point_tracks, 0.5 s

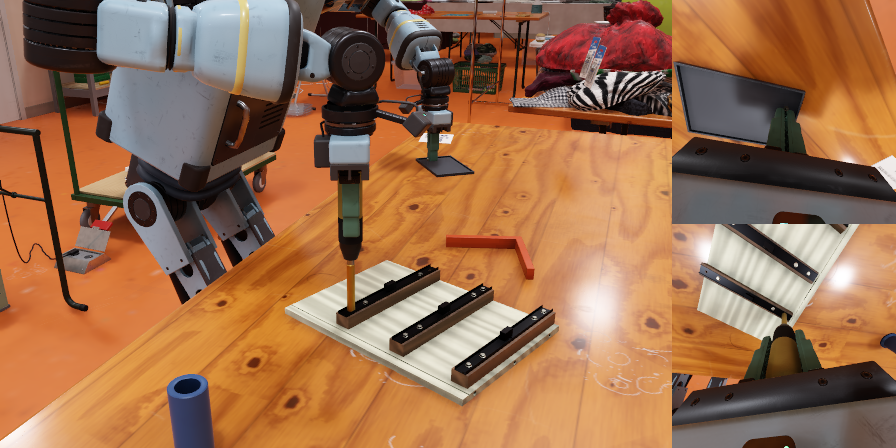R 20 -3 851, 2 93 36, -4 37 -93, 32. L 246 -174 1661, 2 93 37, -23 -35 91, 2. Base. Camera 471, -2 -93 -37
0: (349.3, 130.1, 0.807)
1: (351.0, 213.4, 0.875)
2: (350.2, 227.8, 0.827)
10: (433.3, 107.9, 1.617)
11: (430.0, 153.7, 1.671)
12: (433.0, 155.9, 1.651)
base: (0.000, 0.000, 0.000)

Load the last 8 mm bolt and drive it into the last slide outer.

0: (348.3, 137.4, 0.810)
1: (350.6, 224.0, 0.864)
2: (350.2, 229.8, 0.845)
10: (433.5, 108.2, 1.617)
11: (430.3, 154.0, 1.670)
12: (433.2, 156.0, 1.651)
